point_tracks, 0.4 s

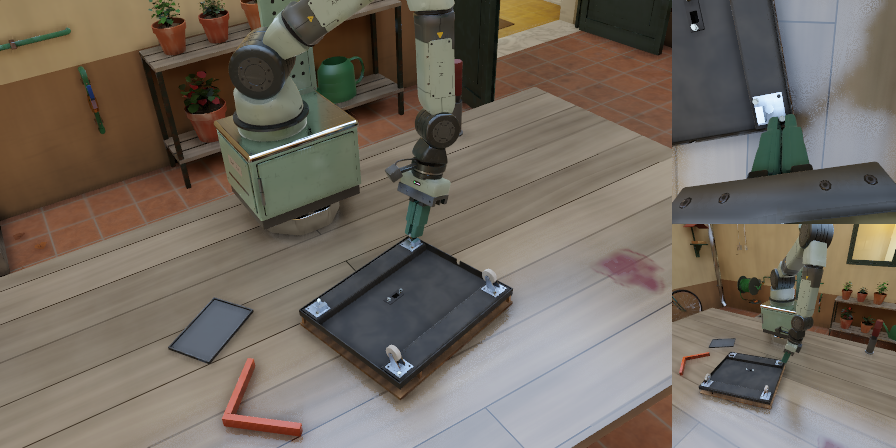R 164 12 1349, -15 91 39, -67 -38 63, 6. Camera 869, -9 -81 -58
0: (425.3, 174.8, 1.302)
1: (418.2, 231.0, 1.340)
2: (408.9, 226.2, 1.357)

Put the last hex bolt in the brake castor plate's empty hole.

0: (425.1, 174.0, 1.300)
1: (417.2, 229.7, 1.341)
2: (409.9, 226.0, 1.354)
